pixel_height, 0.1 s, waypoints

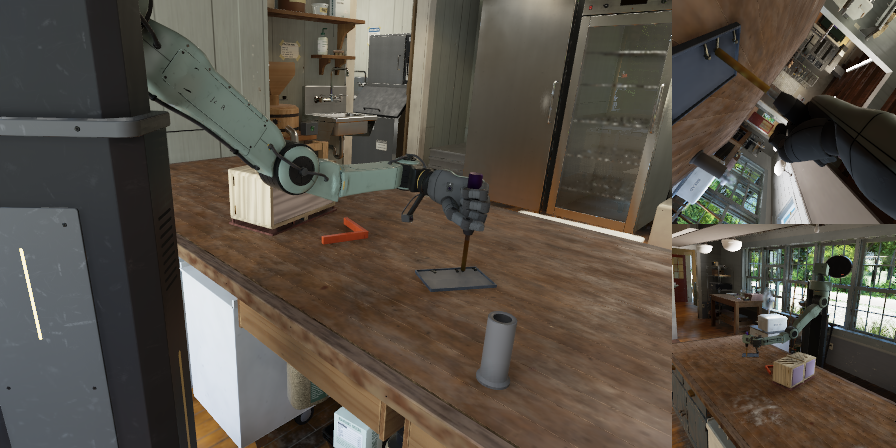R 280 268 846, -8 4 -100, 100 5 -8, 0, tips 44 76 123, 27 50 77, 7 48 77, -14 45 71. Base. Camera 425, 1 32 95, 100 -2 0

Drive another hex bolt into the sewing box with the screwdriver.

R478217156499483500500t499503498i501507493m500504498r500501499
